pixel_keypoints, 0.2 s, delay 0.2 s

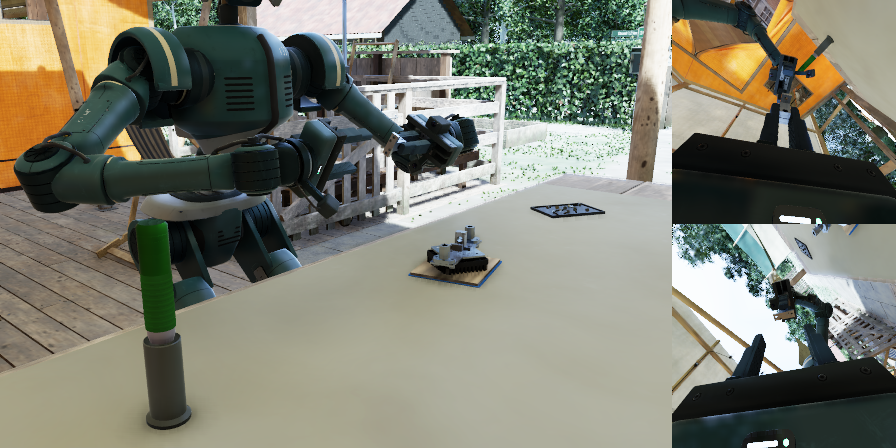R 31 -116 980, 67 -20 72, -36 75 55, 54. L 112 -139 1070, -66 18 -73, 65 62 -44, 14. Base. Camera 379, -1 -96 -26

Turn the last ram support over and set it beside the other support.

R445391471511373483489430474 L599352493566362496558353490 B500500500
